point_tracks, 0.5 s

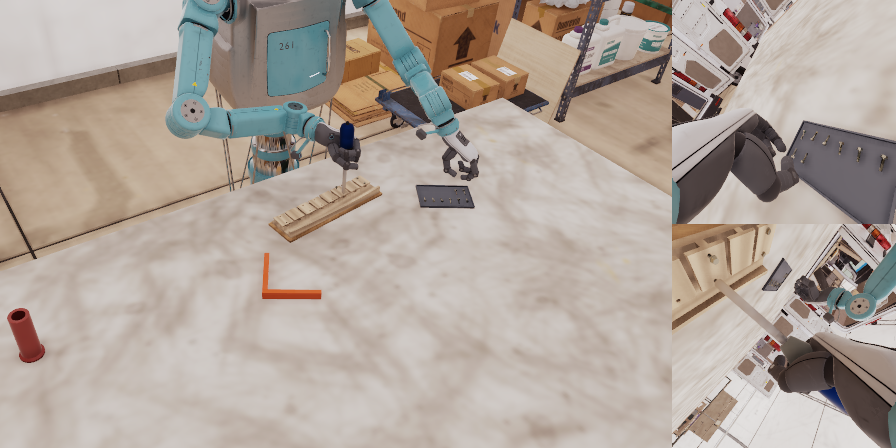R 40 -148 1592, 26 67 -69, 96 -12 25, 0, tips 37 63 103, 19 34 73, 6 33 72. L 334 -125 1772, -6 76 64, -90 -33 30, 3, tips 18 -34 106, 18 -60 108, 6 -44 74. Base. Camera 1060, 6 -77 -64
0: (338.1, 134.8, 1.675)
1: (347.2, 163.4, 1.589)
2: (354.9, 162.6, 1.594)
3: (0.037, 0.063, 0.103)
4: (0.019, 0.034, 0.073)
5: (0.006, 0.033, 0.072)
10: (465.4, 140.4, 1.695)
11: (453.1, 176.2, 1.776)
12: (461.0, 178.7, 1.769)
13: (0.018, -0.034, 0.106)
14: (0.018, -0.060, 0.108)
15: (0.006, -0.044, 0.074)
base: (0.000, 0.000, 0.000)

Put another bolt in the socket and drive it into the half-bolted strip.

0: (337.9, 136.0, 1.678)
1: (346.9, 164.4, 1.592)
2: (354.6, 163.7, 1.597)
3: (0.035, 0.066, 0.102)
4: (0.021, 0.047, 0.056)
5: (0.006, 0.044, 0.057)
10: (465.5, 140.4, 1.695)
11: (453.2, 176.3, 1.776)
12: (461.0, 178.7, 1.769)
13: (0.018, -0.035, 0.107)
14: (0.019, -0.060, 0.108)
